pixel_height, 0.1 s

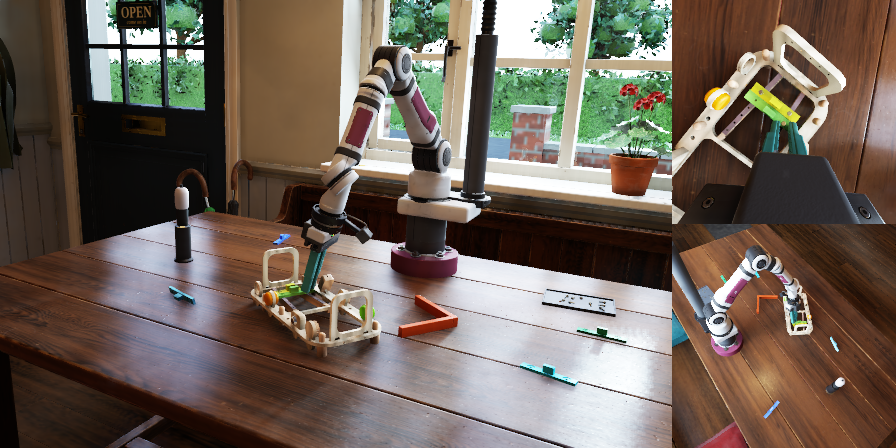R -43 424 1157, -23 96 15, 42 -4 90, 12. Camera 471, 1 24 97, 100 -3 0

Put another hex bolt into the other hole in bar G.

R308281053
